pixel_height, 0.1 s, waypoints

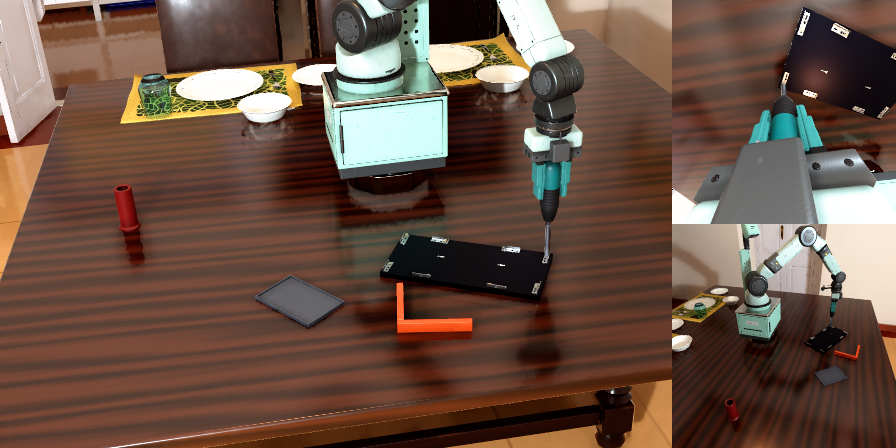R 355 791 1500, 0 100 0, -99 0 -14, 35. Camera 947, -3 49 87, 100 6 0

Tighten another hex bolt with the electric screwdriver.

R548190153500500500490
